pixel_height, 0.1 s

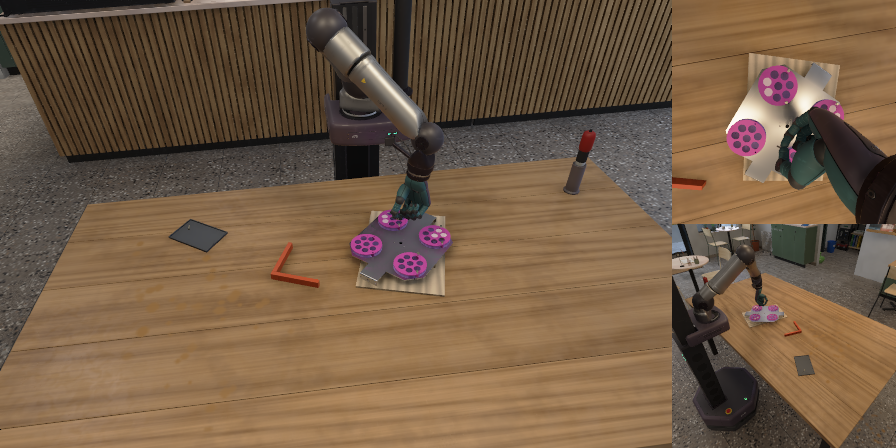R 120 764 960, -53 70 -48, 43 71 56, 0, tips 17 38 106, 19 51 108, 6 43 72, -10 40 64, -21 40 58. Base. Camera 877, -3 62 78, 100 4 0

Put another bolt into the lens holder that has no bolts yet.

R392216123477492498500t500500500i500499500m500500500r500500501l500500500
